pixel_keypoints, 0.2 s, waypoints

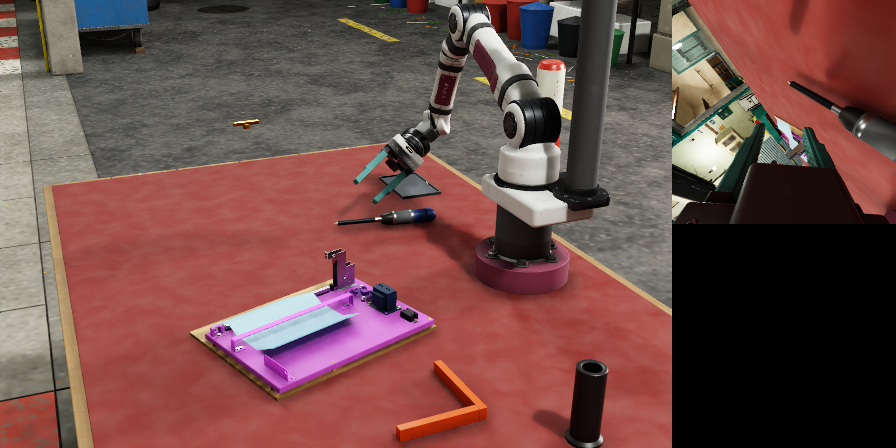R 67 -73 1766, -64 62 -46, 69 73 3, 45. Camera 1456, -2 -92 -38

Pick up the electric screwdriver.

R577400496527430506548462496
